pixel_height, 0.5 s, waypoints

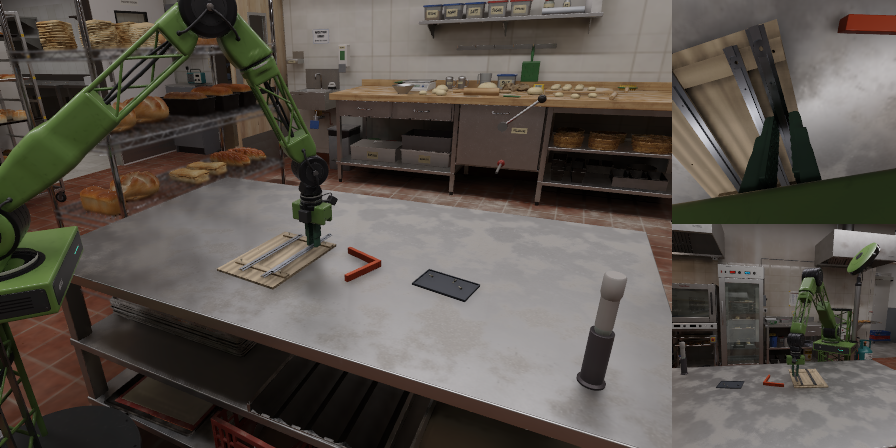R -82 567 1216, 0 100 1, 84 0 -55, 14. Base. Camera 601, -1 38 93, 100 3 0

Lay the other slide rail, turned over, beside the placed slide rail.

R314253014500499500493 B500500500
